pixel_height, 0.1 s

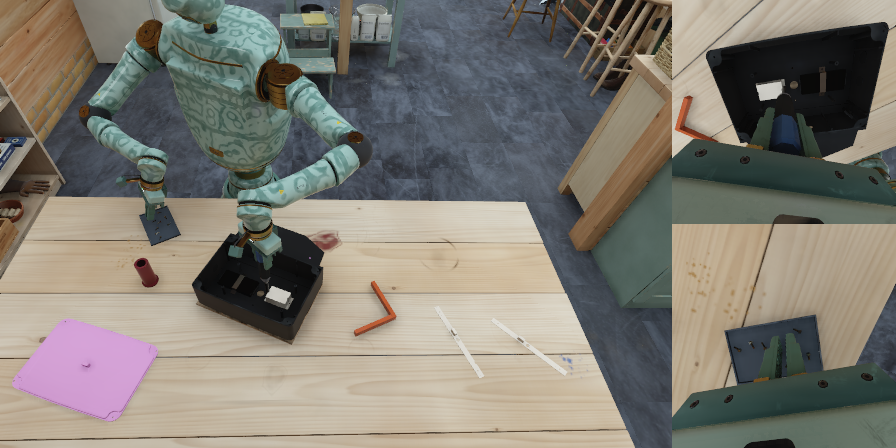R -570 1041 912, -27 94 -18, -56 0 83, 8. L -151 889 631, 0 100 0, -73 0 69, 27. Base. Camera 1083, 3 76 65, 100 -4 0

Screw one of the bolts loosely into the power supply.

R149214042500500500501 L262260192500500500473 B500500500
